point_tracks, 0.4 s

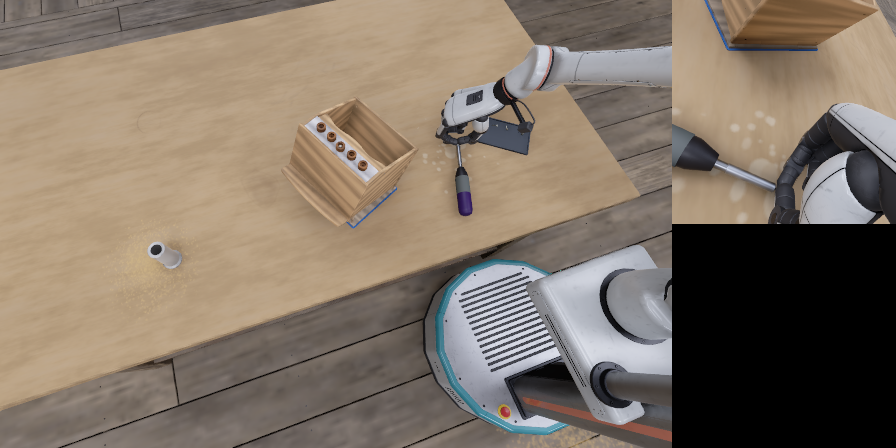R 350 -235 981, 16 37 92, -97 -13 22, 0, tips 24 59 153, 27 73 157, 9 62 96, -14 59 85, -30 57 77. Base. Camera 838, 3 -35 -94
0: (463.6, 114.5, 0.872)
1: (459.4, 142.3, 0.979)
2: (452.2, 141.7, 0.984)
3: (0.024, 0.059, 0.153)
4: (0.027, 0.073, 0.157)
5: (0.009, 0.062, 0.096)
6: (-0.014, 0.059, 0.085)
7: (-0.030, 0.057, 0.077)
base: (0.000, 0.000, 0.000)

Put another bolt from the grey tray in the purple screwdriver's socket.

0: (454.0, 116.7, 0.877)
1: (459.9, 141.9, 0.977)
2: (452.6, 142.2, 0.985)
3: (0.025, 0.061, 0.152)
4: (0.027, 0.070, 0.155)
7: (-0.030, 0.058, 0.077)
